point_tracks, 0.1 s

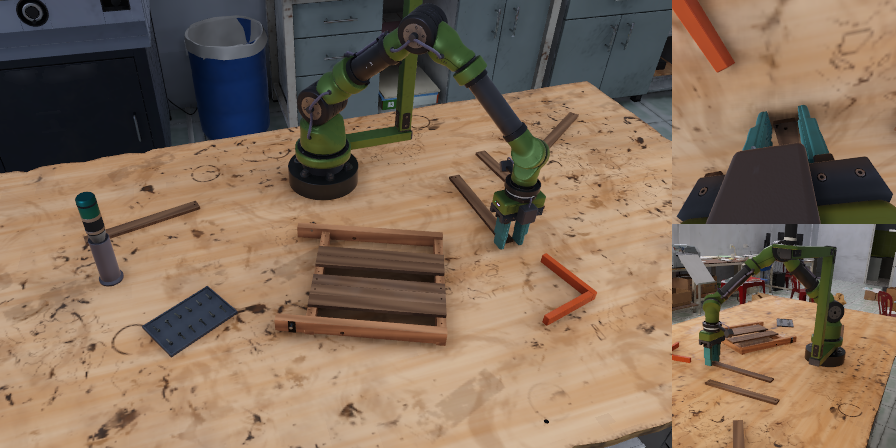R 370 33 1287, 0 77 64, -95 20 -24, 34. Camera 857, 0 -77 -64
0: (519.1, 193.4, 1.211)
1: (519.0, 235.7, 1.294)
2: (496.7, 240.8, 1.281)

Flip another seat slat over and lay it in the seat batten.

0: (519.0, 193.4, 1.211)
1: (518.4, 235.8, 1.294)
2: (497.3, 240.7, 1.281)
